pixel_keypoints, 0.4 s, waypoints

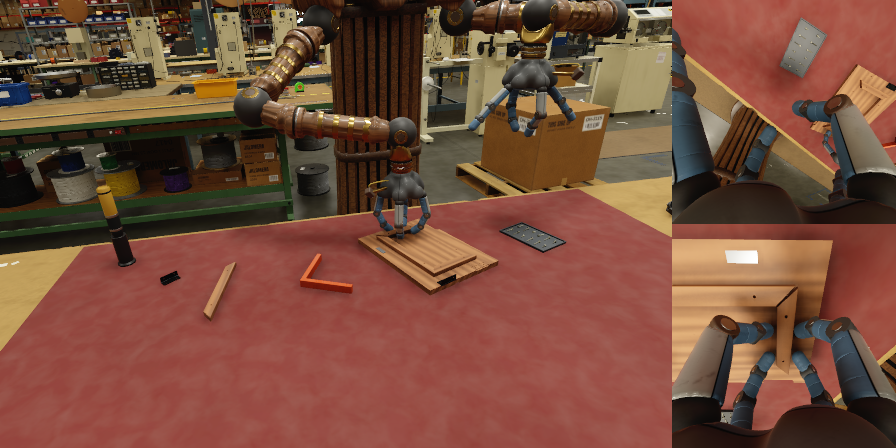R 193 12 1205, 8 89 46, 25 -46 85, 47, tips 0 -34 178, 33 0 178, 0 32 178, -34 0 178. L 514 -266 1133, 5 89 45, 18 43 -88, 40, tips 0 30 179, 146 0 158, 0 -30 179, -146 0 157. Base. Camera 589, -5 -89 -44

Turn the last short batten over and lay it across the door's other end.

R564447499563514496566495502t500499502i502500501m500504501r498500501 L690288500691360497677352503t500499500m500500500r499500499 B500500500
